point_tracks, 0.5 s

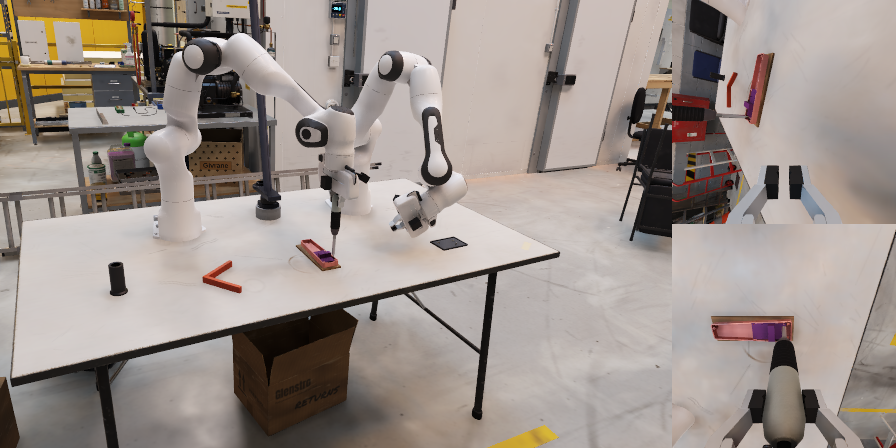R 3 -72 1596, -5 93 37, 47 35 -81, 30. L 200 7 1775, -85 53 2, 36 56 75, 9. Camera 746, 5 -93 -37
0: (338.1, 162.4, 1.551)
1: (332.2, 197.4, 1.616)
2: (339.8, 202.5, 1.576)
10: (422.6, 206.7, 1.773)
11: (394.0, 227.3, 1.786)
12: (391.7, 222.7, 1.765)

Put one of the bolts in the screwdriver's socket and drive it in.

0: (338.1, 162.0, 1.551)
1: (332.9, 197.5, 1.612)
2: (339.1, 201.6, 1.579)
10: (432.7, 199.5, 1.780)
11: (409.8, 225.8, 1.801)
12: (404.3, 220.2, 1.793)
